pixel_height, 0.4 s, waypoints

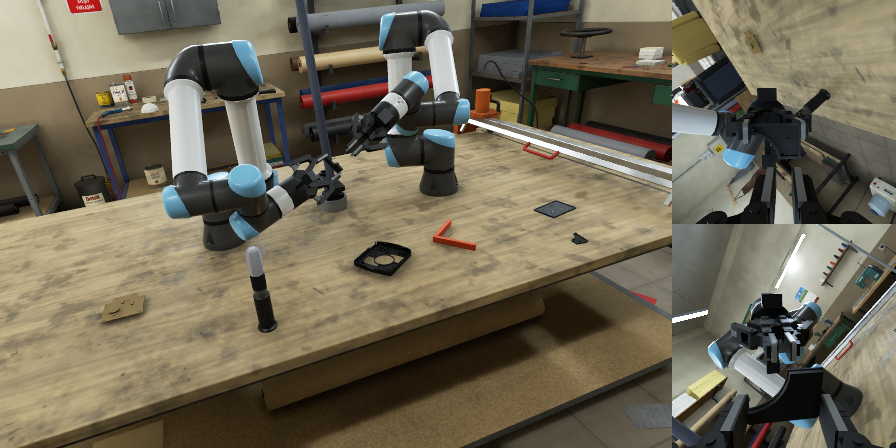R -58 385 1105, 75 -24 62, 52 79 -32, 53. L 21 343 1143, -69 44 -58, 65 73 -22, 12. Camera 684, -4 45 89, 100 9 0

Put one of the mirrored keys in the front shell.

R328166301501500497496 L353147338500500500499
